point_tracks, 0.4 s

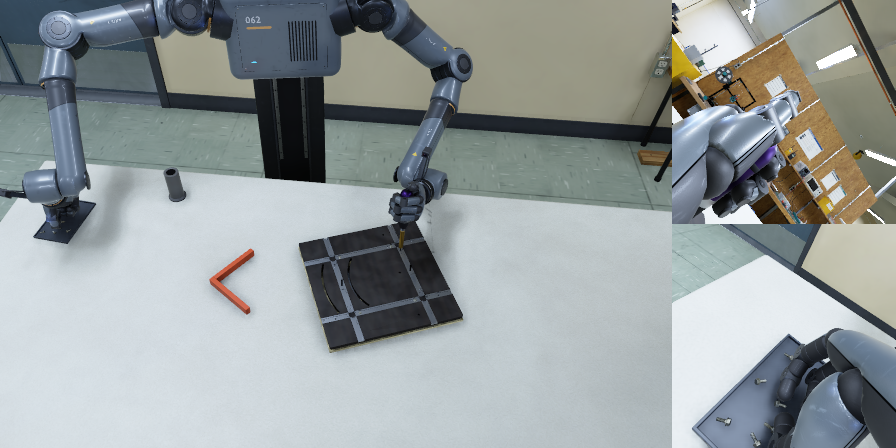R -718 -7 1478, -20 76 62, -1 -63 77, 2, tips 17 33 108, 25 60 109, 6 44 75, -13 41 67. L 106 -55 1264, -91 5 -40, -37 -50 78, 0, tips 69 -94 79, 25 -47 84, 6 -36 73, -13 -37 72. Base. Camera 1087, 0 -69 -73
0: (54.5, 183.3, 1.403)
1: (57.8, 223.0, 1.469)
2: (60.9, 217.6, 1.486)
3: (0.017, 0.033, 0.108)
4: (0.025, 0.060, 0.109)
5: (0.006, 0.044, 0.075)
6: (-0.013, 0.041, 0.067)
10: (428.1, 196.9, 1.312)
11: (380.5, 196.3, 1.272)
12: (384.4, 200.5, 1.256)
13: (0.069, -0.094, 0.079)
14: (0.025, -0.047, 0.084)
15: (0.006, -0.036, 0.073)
16: (-0.013, -0.037, 0.072)
base: (0.000, 0.000, 0.000)

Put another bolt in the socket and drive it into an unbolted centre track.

0: (54.5, 183.2, 1.403)
1: (57.8, 222.9, 1.469)
2: (60.9, 217.6, 1.486)
5: (0.006, 0.044, 0.074)
6: (-0.013, 0.041, 0.066)
10: (428.8, 197.1, 1.313)
11: (381.2, 196.7, 1.273)
12: (385.1, 200.9, 1.257)
13: (0.067, -0.095, 0.079)
14: (0.025, -0.046, 0.082)
15: (0.006, -0.037, 0.068)
16: (-0.013, -0.038, 0.068)
